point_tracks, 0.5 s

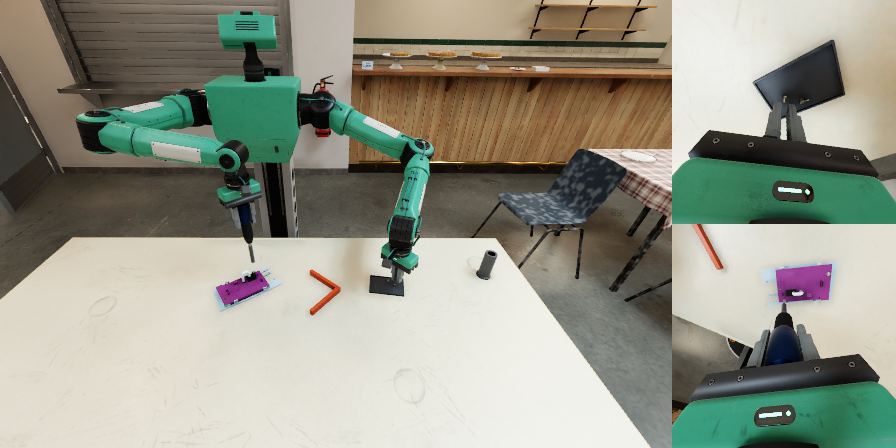R -277 -8 935, 0 84 54, -77 35 -54, 37. L 203 179 1014, 5 79 61, -71 -41 58, 8. Base. Camera 1510, 1 -83 -56
0: (237.5, 184.9, 0.869)
1: (252.9, 217.3, 0.950)
2: (235.6, 223.8, 0.919)
10: (398.9, 250.3, 0.941)
11: (392.5, 274.6, 1.023)
12: (399.6, 279.0, 1.006)
base: (0.000, 0.000, 0.000)

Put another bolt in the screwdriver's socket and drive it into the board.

0: (237.4, 184.5, 0.869)
1: (247.4, 219.0, 0.939)
2: (241.3, 221.3, 0.929)
10: (398.6, 254.4, 0.950)
11: (392.2, 278.1, 1.032)
12: (399.3, 282.6, 1.015)
